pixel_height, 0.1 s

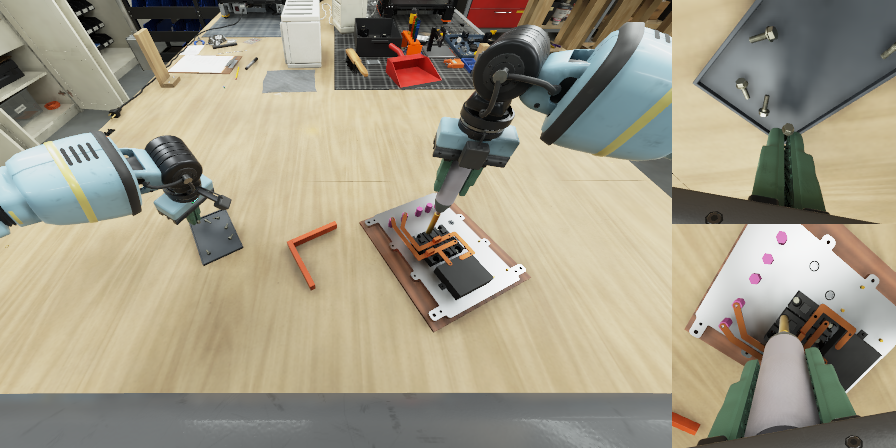R 219 334 351, 0 100 0, 96 0 -26, 36. L -353 483 394, -31 94 15, -45 0 -89, 3. Base. Head 0 52. Camera 519, 0 79 61, 100 0 0

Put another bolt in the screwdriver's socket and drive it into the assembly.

R450186184500500500484 L191214050500500499497 B500500500
